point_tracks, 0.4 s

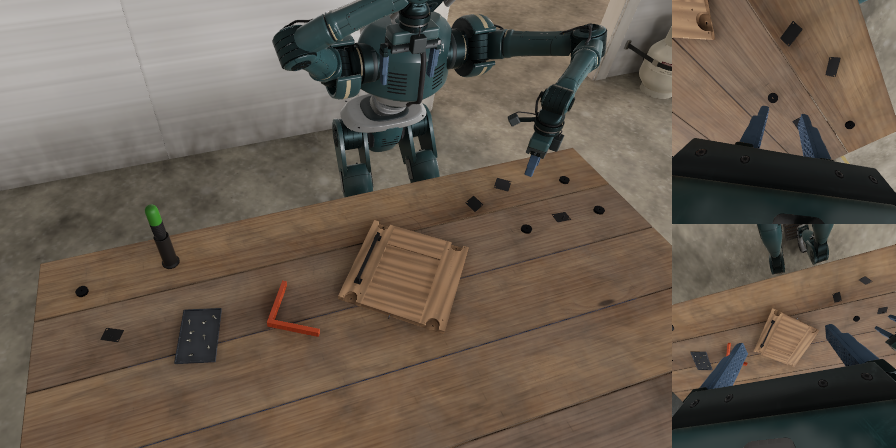R 170 -356 1193, -1 68 73, 95 -21 21, 110. L 531 -156 1350, 0 68 73, 53 -62 58, 42. Base. Camera 1847, 0 -68 -73
0: (412.2, 25.1, 1.104)
1: (380.7, 78.1, 1.179)
2: (431.1, 69.8, 1.206)
10: (545.3, 128.9, 1.262)
11: (535.0, 158.9, 1.368)
12: (527.9, 171.7, 1.333)
base: (0.000, 0.000, 0.000)

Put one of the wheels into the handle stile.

0: (412.2, 25.2, 1.104)
1: (380.7, 78.1, 1.179)
2: (431.1, 69.8, 1.206)
10: (544.9, 161.9, 1.305)
11: (531.7, 187.7, 1.413)
12: (531.5, 202.7, 1.372)
